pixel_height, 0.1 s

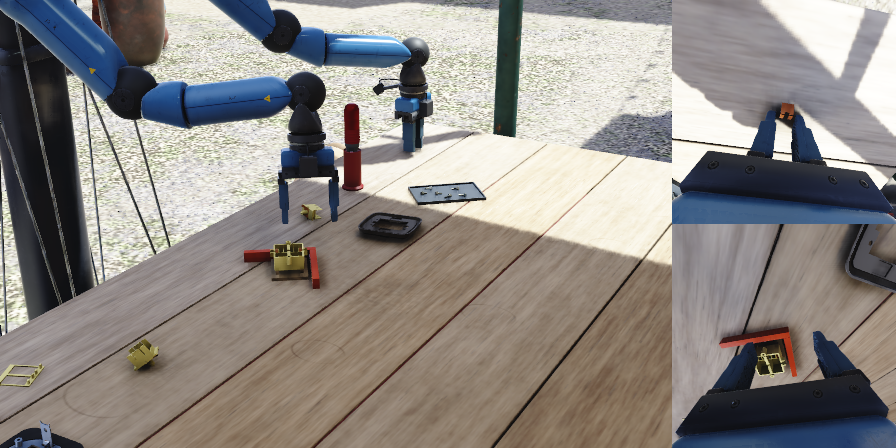R -62 662 1592, 1 98 -18, 100 0 7, 79. L 172 724 2173, 0 100 -1, 56 0 83, 25. Base. Camera 740, -1 39 92, 100 2 0

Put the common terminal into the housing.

R309214079 L412144015 B500500500
